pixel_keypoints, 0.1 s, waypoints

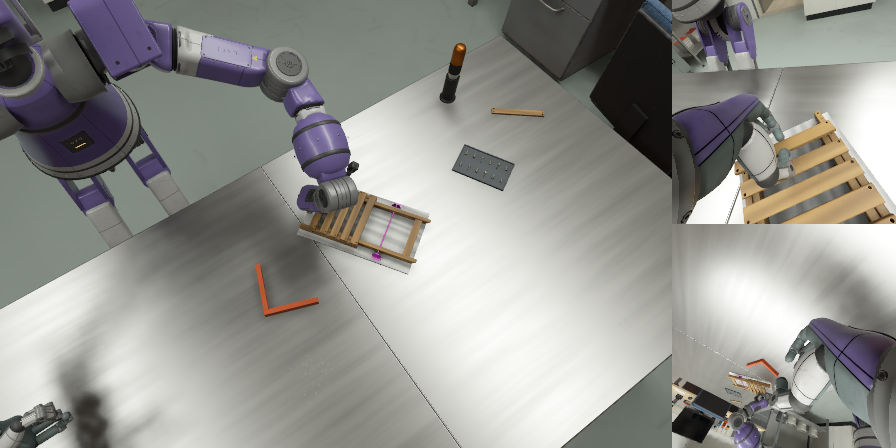R -469 323 811, 83 -50 23, 3 45 89, 16, tips 18 25 106, 17 68 108, 6 44 74, -10 41 66. L -32 -48 1223, 27 29 92, 90 25 -35, 6, tips 17 -32 106, 18 -62 108, 7 -45 63, -10 -43 56. Base. Camera 1100, -3 -45 -89

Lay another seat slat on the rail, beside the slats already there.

R162839500224774497237777503t500500500i501500500m500501499r500500500 L472448502490473503483470500t500495498i501504498m500500501r500500501 B500500500
